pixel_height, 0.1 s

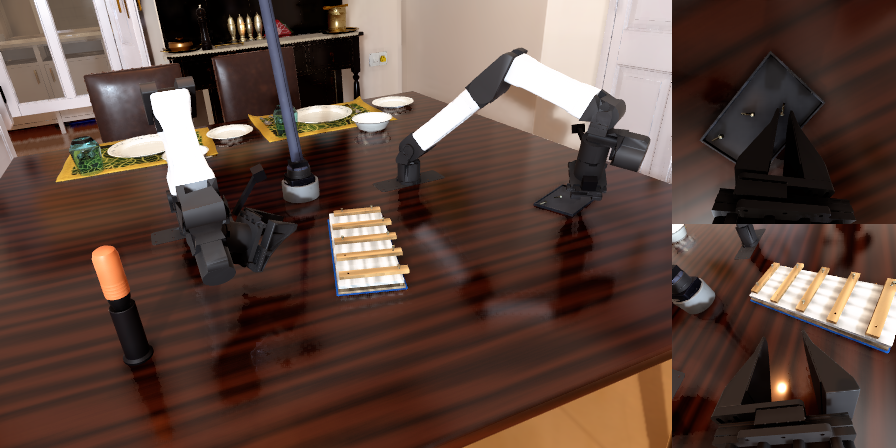R -134 444 873, 64 50 58, 66 3 -75, 45. L 558 513 1095, 12 93 36, 95 0 -30, 13. Camera 542, -3 46 89, 100 7 0

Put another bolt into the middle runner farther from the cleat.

R284222098 L578188026500500500501
